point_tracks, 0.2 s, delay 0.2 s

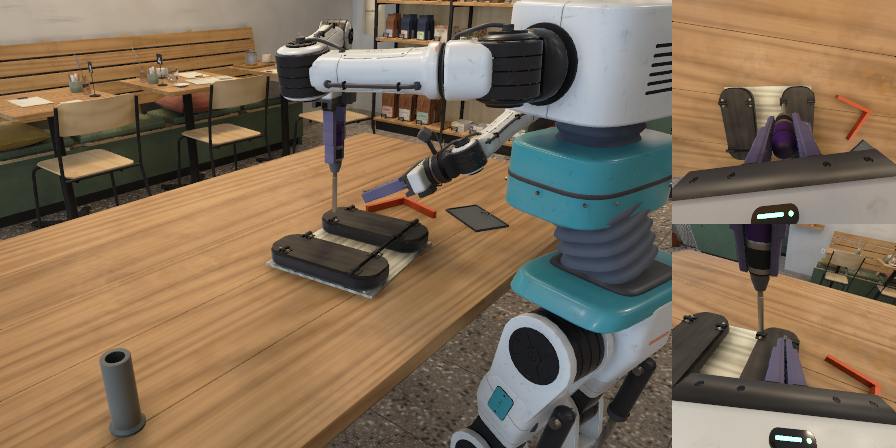R 78 -66 1313, -78 29 55, 44 -37 82, 2. L -4 -154 1253, -1 91 40, 43 -36 83, 32. Base. Camera 565, 0 -92 -40
0: (411.8, 177.9, 1.248)
1: (366.2, 196.4, 1.304)
2: (369.8, 193.4, 1.322)
10: (333.8, 101.1, 1.204)
11: (338.3, 151.6, 1.274)
12: (328.4, 157.6, 1.231)
base: (0.000, 0.000, 0.000)

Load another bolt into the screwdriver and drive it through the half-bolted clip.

0: (405.4, 198.3, 1.259)
1: (359.8, 213.5, 1.316)
2: (363.3, 210.6, 1.333)
10: (333.9, 100.7, 1.204)
11: (335.5, 153.0, 1.261)
12: (331.7, 155.3, 1.244)
